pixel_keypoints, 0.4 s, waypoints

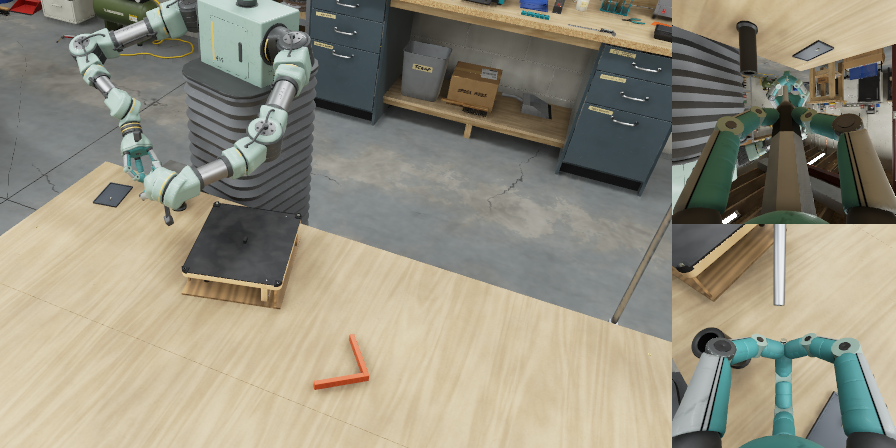R -568 -126 1803, 30 95 -12, -94 31 11, 0, tips 0 -8 133, 7 4 133, -6 3 133. L -486 -111 1638, -41 -13 90, -73 64 -24, 22, tips 0 18 145, 12 -8 146, -20 -13 146. Base. Camera 1162, 8 -79 -61

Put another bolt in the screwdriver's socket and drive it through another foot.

R303371470315430486309432486t500504497i495497496m505497496 L328442499317442500325433498t502485492i475508485m527515482 B500500500
